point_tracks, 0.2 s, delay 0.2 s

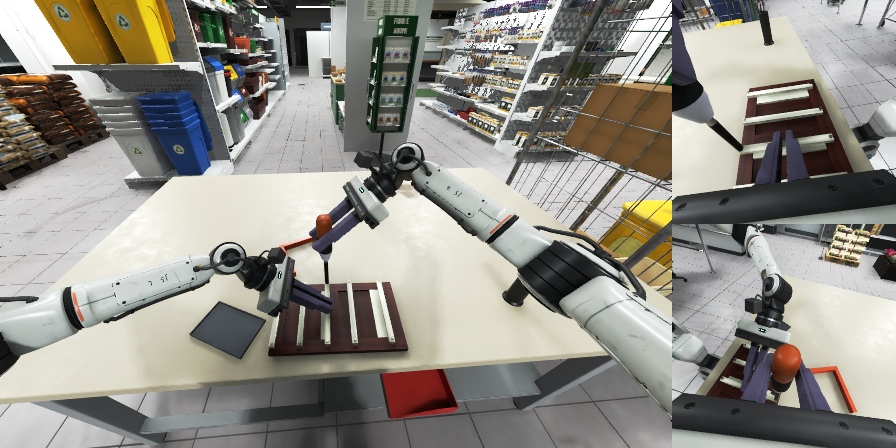R -43 36 523, -74 63 25, -24 -59 77, 35. L -23 201 556, 74 51 43, 4 61 -79, 8. Base. Head -4 38. Camera 539, 0 -79 -61
0: (355.8, 205.2, 0.492)
1: (318.7, 246.7, 0.502)
2: (314.4, 231.2, 0.544)
10: (284.7, 285.3, 0.505)
11: (325.5, 309.5, 0.545)
12: (325.5, 299.3, 0.567)
base: (0.000, 0.000, 0.000)
head: (-0.071, 0.662)

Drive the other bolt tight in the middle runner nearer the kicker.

0: (355.8, 206.0, 0.494)
1: (318.5, 245.9, 0.507)
2: (315.0, 233.1, 0.542)
10: (284.9, 285.4, 0.505)
11: (325.6, 309.8, 0.546)
12: (325.6, 299.3, 0.569)
